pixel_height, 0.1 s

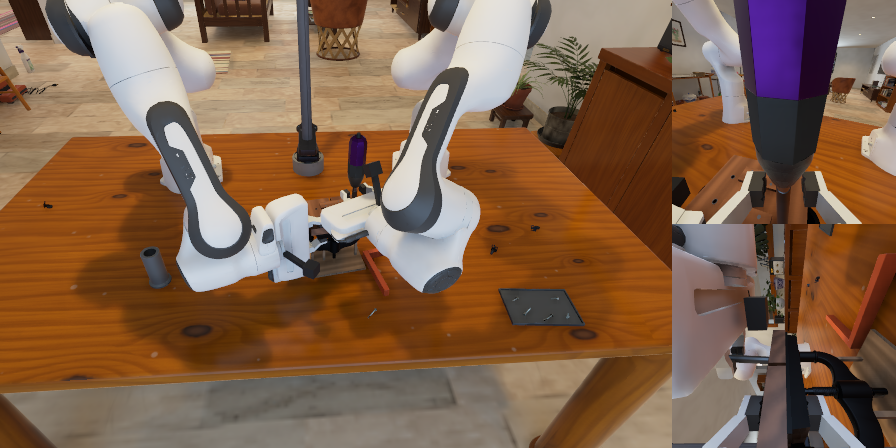R -26 537 640, 88 0 47, 0 100 0, 34. L 45 464 680, -46 0 89, 88 -6 46, 30. Camera 669, 1 63 78, 100 -1 0

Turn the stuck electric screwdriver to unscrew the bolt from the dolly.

R320229134500500499466 L354191205501503501470
